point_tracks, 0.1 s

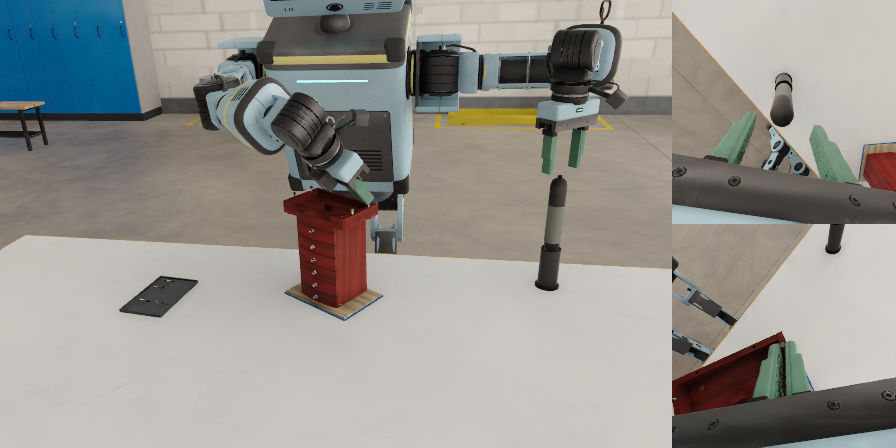R 52 -52 1017, 54 54 64, 58 32 -75, 6. L 430 -114 1043, 4 92 38, -88 21 -43, 62. Base. Camera 575, -4 -92 -38
0: (327.6, 154.7, 0.940)
1: (358.7, 193.1, 1.027)
2: (367.3, 197.0, 1.007)
10: (568.3, 99.7, 0.997)
11: (545.1, 166.8, 1.025)
12: (575.1, 159.7, 1.061)
base: (0.000, 0.000, 0.000)

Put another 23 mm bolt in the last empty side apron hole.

0: (327.7, 155.8, 0.942)
1: (359.9, 194.3, 1.026)
2: (366.5, 197.4, 1.011)
10: (568.4, 99.6, 0.997)
11: (545.2, 166.8, 1.026)
12: (575.1, 159.7, 1.061)
